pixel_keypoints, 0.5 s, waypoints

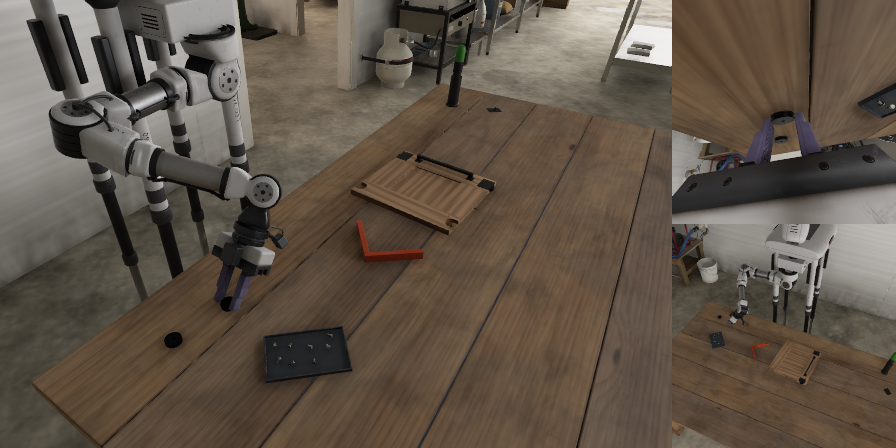R -210 147 884, -33 94 9, 83 34 -44, 30. Base. Camera 672, 0 -80 -60

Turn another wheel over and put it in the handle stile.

R392529447381603491398617494 B500500500
